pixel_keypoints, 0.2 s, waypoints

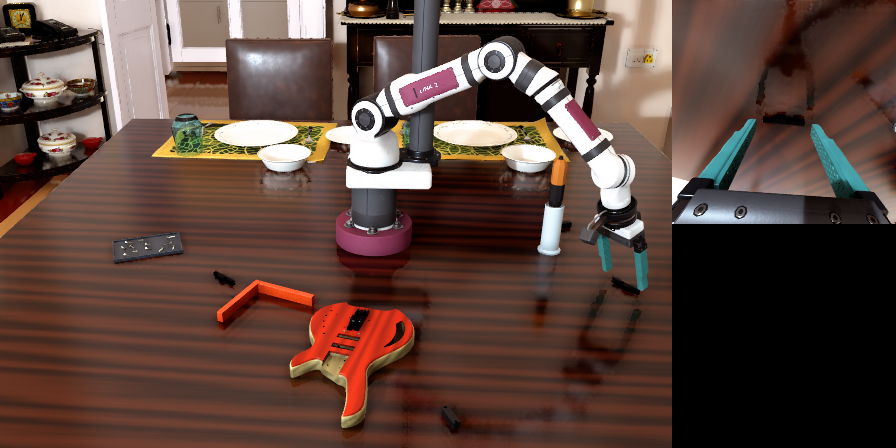R 561 97 1369, 31 78 55, -48 -37 79, 74. Camera 1467, -1 -91 -42

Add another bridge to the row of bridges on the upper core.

R779508502804595502765564502
